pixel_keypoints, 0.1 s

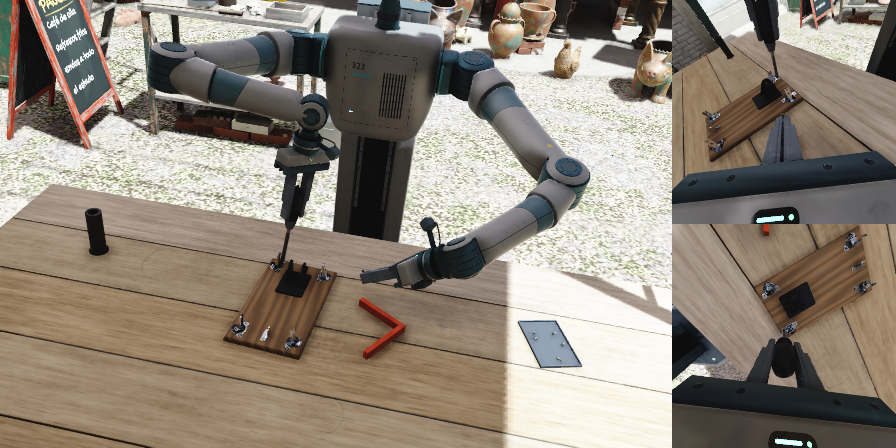R -106 -28 1542, -21 86 46, -76 15 -63, 33. L 72 121 1453, -71 21 67, 63 -23 74, 2. Base. Camera 982, 8 -84 -54

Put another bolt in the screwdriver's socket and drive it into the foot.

R480415516470481507458481509 L571565500532576498529579502 B500500500
